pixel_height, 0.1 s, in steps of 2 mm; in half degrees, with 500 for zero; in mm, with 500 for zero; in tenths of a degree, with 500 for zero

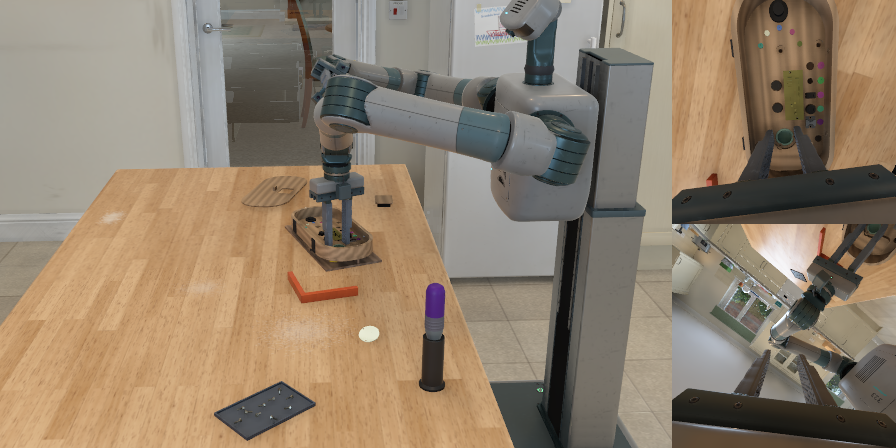R 0 411 1992, 3 0 -100, 87 50 2, 49. L -4 765 1856, 0 100 0, 89 0 46, 37. Base. Camera 1562, 0 36 93, 100 1 0

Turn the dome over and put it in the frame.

R337088575500500500500 L336233408500500500505 B500500500
